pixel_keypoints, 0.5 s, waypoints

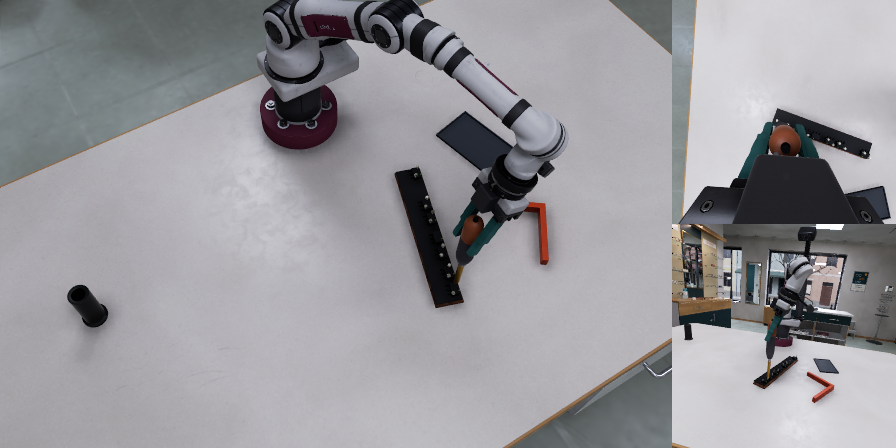R 220 26 1127, -29 61 73, -45 -76 46, 32. Camera 1184, -1 -51 -86

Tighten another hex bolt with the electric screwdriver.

R662454503632530509625516496
